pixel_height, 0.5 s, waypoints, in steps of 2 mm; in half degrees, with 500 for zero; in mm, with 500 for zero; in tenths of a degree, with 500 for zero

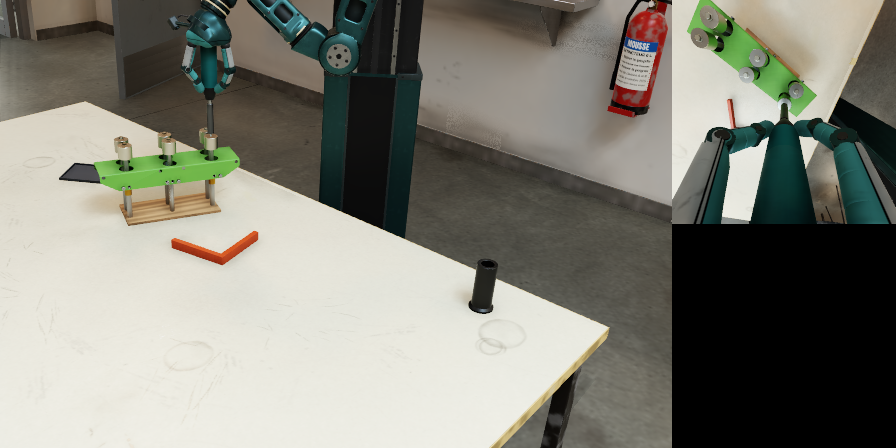R -247 516 1614, -1 100 0, 83 1 56, 26, tips 0 -22 152, 19 11 152, -17 10 152. Base. Camera 1572, 2 46 89, 100 -5 0

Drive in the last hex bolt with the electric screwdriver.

R209086526500500500485t502534478i464467463m533489477 B500500500
